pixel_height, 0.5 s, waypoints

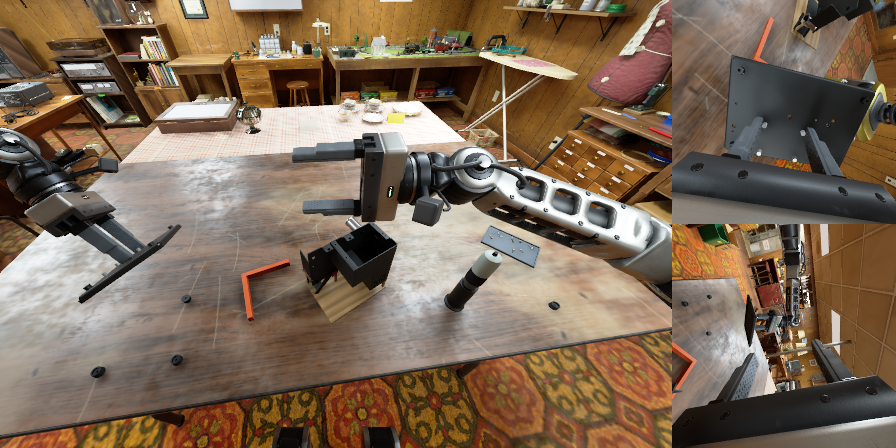R -38 178 248, -100 4 -1, -4 -100 -1, 74. L -387 335 257, 54 81 -25, 44 -52 -73, 58. Base. Head 0 46. Camera 558, 0 72 70, 100 0 0

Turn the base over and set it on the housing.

R294184377499501505500 L166235284456473456490 B500500500
